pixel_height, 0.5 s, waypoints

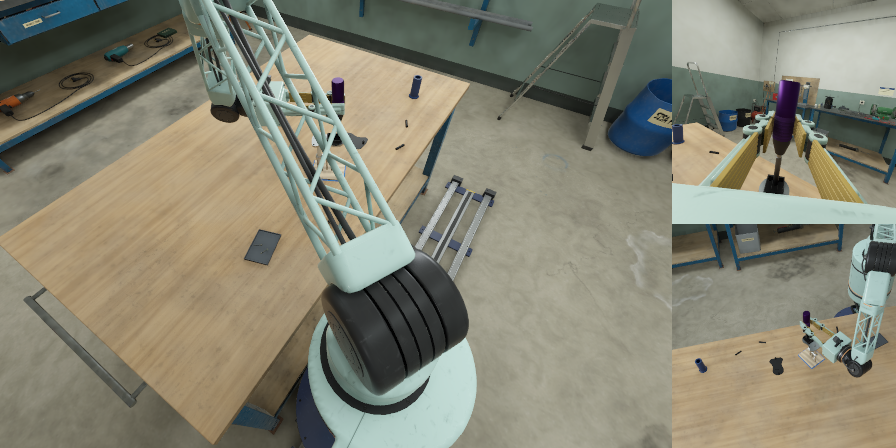R 3 542 830, 100 -2 -4, -4 0 -100, 36. Base. Camera 825, 0 81 58, 100 0 0

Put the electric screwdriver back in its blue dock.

R336102287500500501489 B500500500
